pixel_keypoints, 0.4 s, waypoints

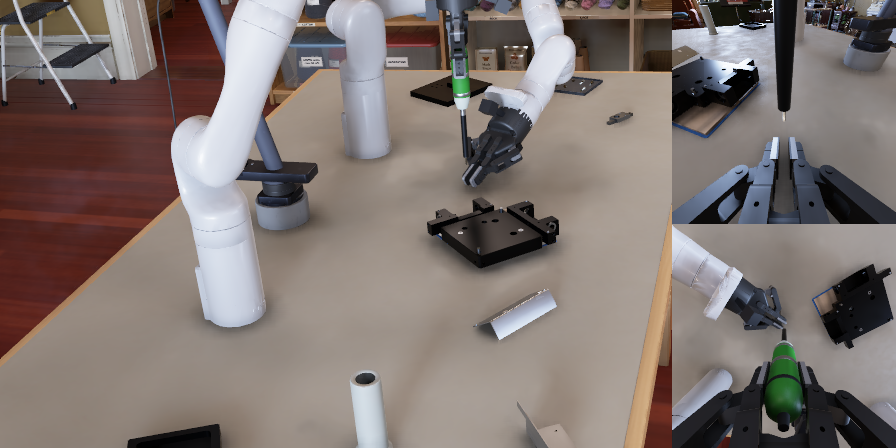R 221 -292 1859, 11 89 44, -11 45 -88, 31. L 266 -96 1974, -57 75 -32, -70 -24 67, 10. Camera 851, -12 -89 -44

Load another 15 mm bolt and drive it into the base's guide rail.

R619155495623250487622255502 L672350501
